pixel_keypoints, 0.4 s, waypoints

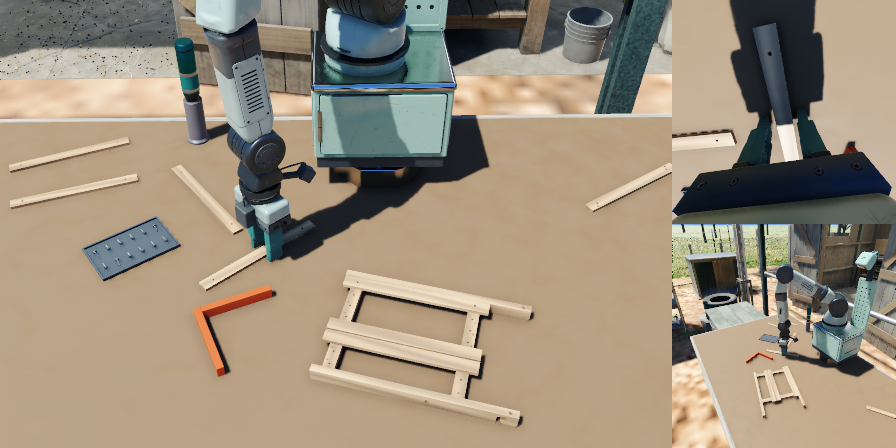R -125 40 1303, 1 74 67, 66 50 -56, 36. Camera 915, 0 -74 -67

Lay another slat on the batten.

R426456501423521499439543502
